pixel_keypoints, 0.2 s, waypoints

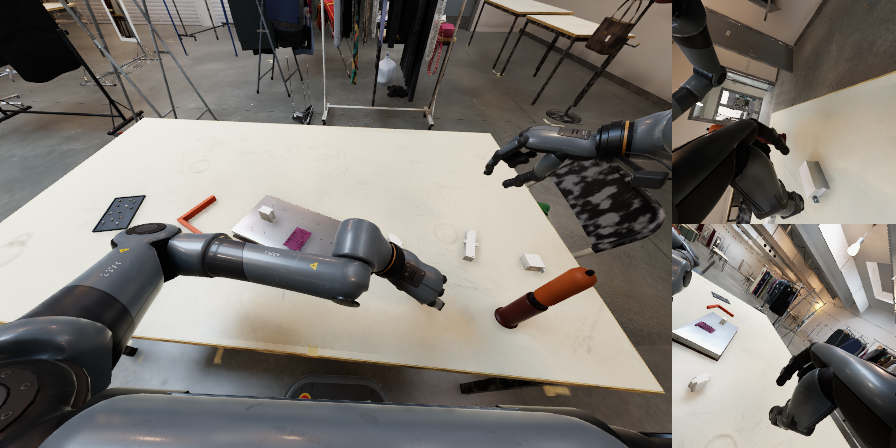R 348 -104 472, -26 42 87, -70 -70 14, 15, tips 16 24 124, 26 69 125, 6 44 75, -13 40 66. L 188 138 491, 42 24 87, -77 -41 48, 36, tips 17 -10 124, 27 -82 125, 6 -44 75, -13 -40 67. Base. Camera 539, 0 -64 -77

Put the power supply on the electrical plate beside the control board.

R728358499670435498655415500t500500500i500500500m500500499r500500500 L567611544569585531596607523t501500499i500500500m500500500r500500500 B500500500
